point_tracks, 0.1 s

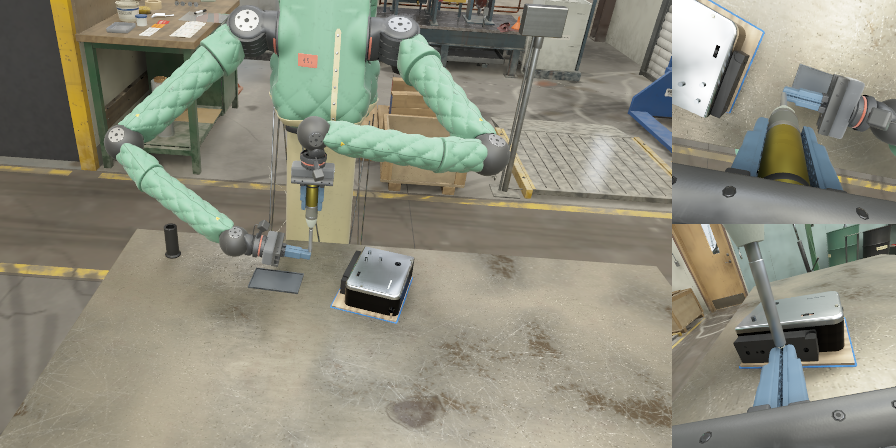R -84 87 1676, 98 18 5, -5 51 -86, 1. L -66 -51 1591, -5 86 51, -100 -7 2, 33. Base. Camera 1041, 5 -86 -51
0: (264.3, 245.9, 1.670)
1: (306.0, 251.3, 1.685)
2: (305.3, 255.5, 1.667)
10: (312.2, 164.1, 1.529)
11: (301.1, 203.5, 1.591)
12: (320.6, 204.8, 1.590)
base: (0.000, 0.000, 0.000)

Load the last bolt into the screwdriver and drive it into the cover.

0: (264.5, 244.9, 1.668)
1: (306.3, 250.1, 1.683)
2: (305.6, 254.0, 1.666)
10: (312.4, 164.9, 1.531)
11: (307.2, 204.6, 1.592)
12: (314.5, 205.2, 1.592)
